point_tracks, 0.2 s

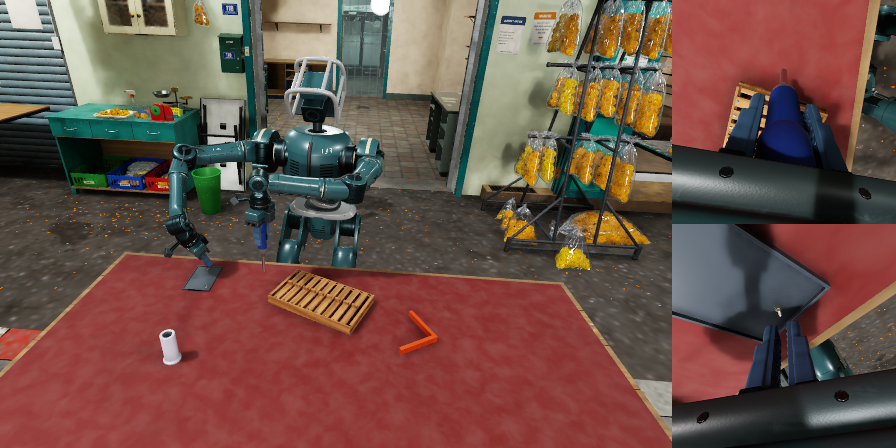R -479 143 1482, 27 67 69, -70 -35 62, 8. L -248 50 1327, -4 88 47, 37 -42 83, 35. Base. Camera 1625, 3 -88 -47
0: (190.2, 240.7, 1.400)
1: (208.9, 262.8, 1.474)
2: (205.2, 259.7, 1.491)
10: (259.1, 205.6, 1.270)
11: (265.2, 234.2, 1.350)
12: (256.4, 241.8, 1.304)
base: (0.000, 0.000, 0.000)

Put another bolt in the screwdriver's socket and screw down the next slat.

0: (190.2, 240.7, 1.400)
1: (208.9, 262.9, 1.473)
2: (205.1, 259.7, 1.491)
10: (259.1, 205.5, 1.270)
11: (262.4, 236.4, 1.335)
12: (259.3, 239.2, 1.318)
